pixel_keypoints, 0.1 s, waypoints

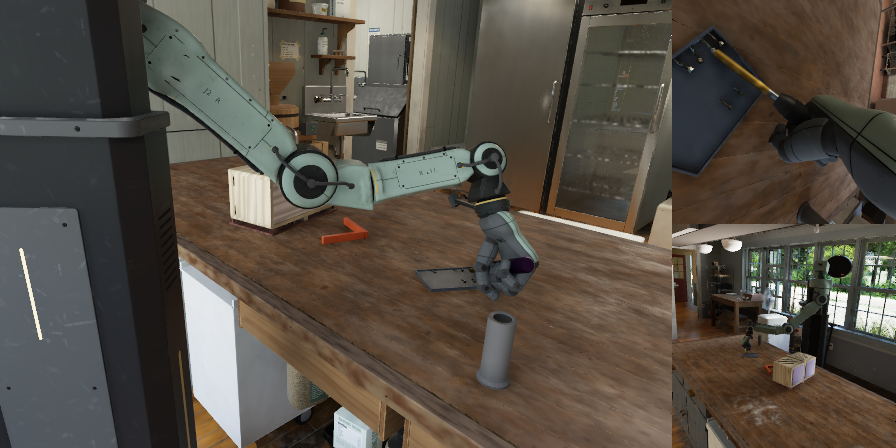R 289 145 848, -42 89 -17, 89 44 11, 0, tips 44 76 123, 27 49 78, 7 48 77, -14 45 71. Base. Camera 425, 2 -95 -32

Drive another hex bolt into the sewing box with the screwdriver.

R672527502645609502654615502t499503498i501507493m500508494r500503497
